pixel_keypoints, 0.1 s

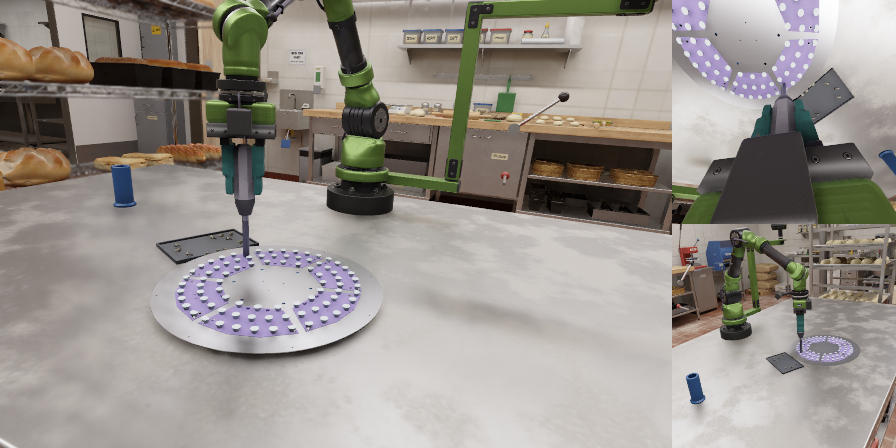R -140 -59 609, -5 95 31, -99 -1 -11, 30. Camera 263, 5 -95 -30

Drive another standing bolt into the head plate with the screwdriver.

R406318499415441497402439502
